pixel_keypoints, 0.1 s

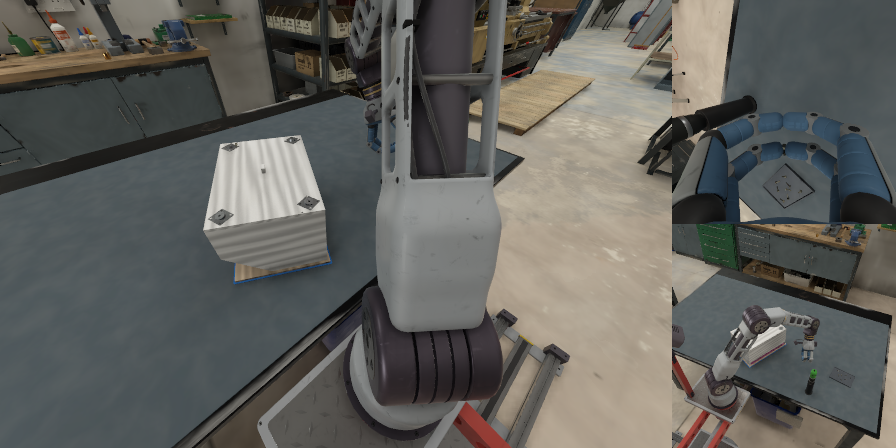R 162 -212 669, 37 79 49, -83 5 55, 0, tips 18 -7 130, 18 6 129, -18 8 131, -18 -9 131. Base. Camera 441, 0 -70 -72

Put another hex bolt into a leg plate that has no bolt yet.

R533326441555387440548392437t500501499i500498499m500496497r500503498
